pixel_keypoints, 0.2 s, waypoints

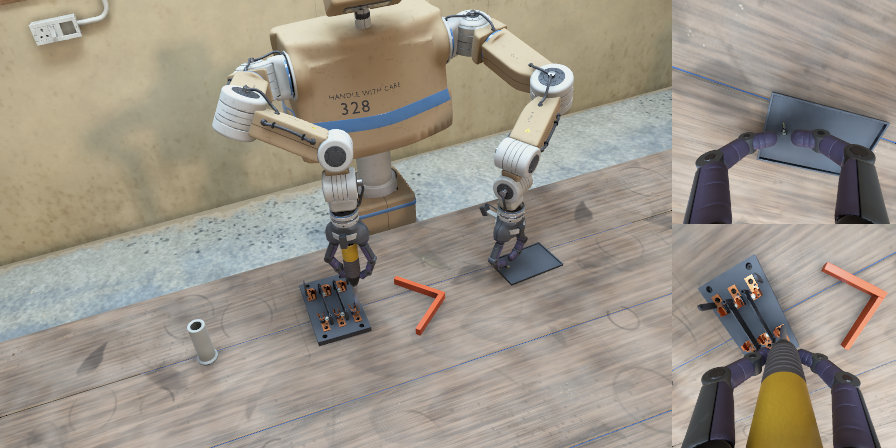R 38 109 1314, 13 79 59, 97 4 -25, 26, tips 0 -22 146, 0 20 146. L 419 96 1449, 12 78 61, 77 -46 44, 14, tips 0 15 130, 0 -15 131. Base. Camera 1025, -12 -78 -61

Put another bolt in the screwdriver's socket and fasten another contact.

R510510503509573501523574504t500521492i500467483 L671500500672553499665561501t500500500i500500500
